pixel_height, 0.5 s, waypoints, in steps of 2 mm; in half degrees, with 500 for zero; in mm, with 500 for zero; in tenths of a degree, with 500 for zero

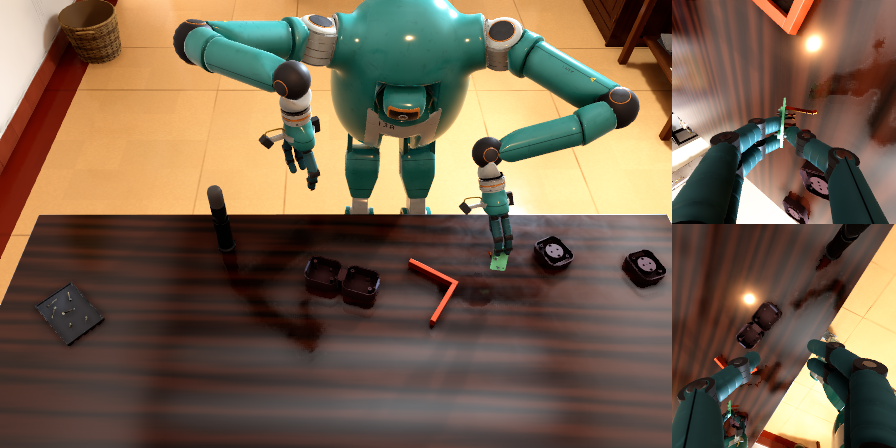R -62 885 869, 7 99 -8, -47 10 88, 51, tips 0 -35 146, 12 34 147, -12 33 147. L 404 1081 819, 21 81 -55, 2 56 83, 2, tips 0 10 146, 12 -10 147, -12 -10 147. Base. Camera 1935, 1 77 64, 100 -1 0

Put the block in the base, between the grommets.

R342170523494529489501t500500500i500500500m500500500 L482232450551482548498t500494497i500504499m500506498
